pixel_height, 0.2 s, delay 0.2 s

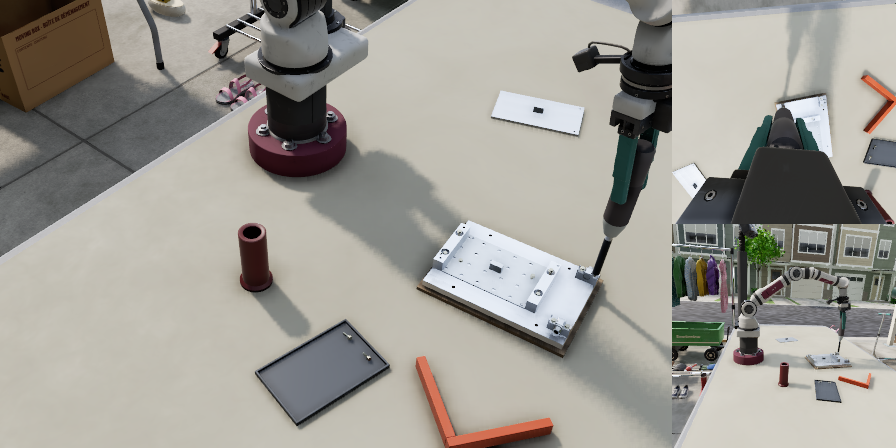R 376 621 726, 9 99 -11, -76 0 -65, 33. Camera 821, 1 69 72, 100 -1 0

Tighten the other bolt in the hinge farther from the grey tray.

R628187197500500499467
